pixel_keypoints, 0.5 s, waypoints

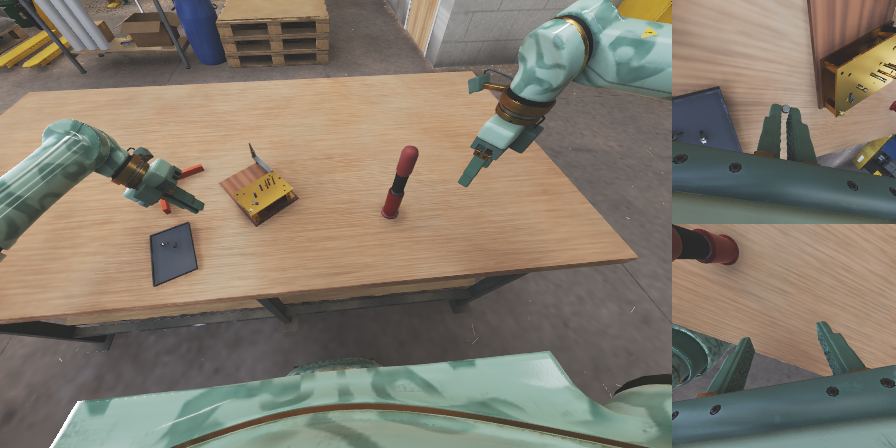R 287 -110 459, 0 53 85, 74 -57 36, 70. L -346 -43 555, 51 46 73, 85 -42 -33, 8. Base. Camera 510, 0 -54 -84

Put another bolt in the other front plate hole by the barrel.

R677336500 L330409482383452508379448511
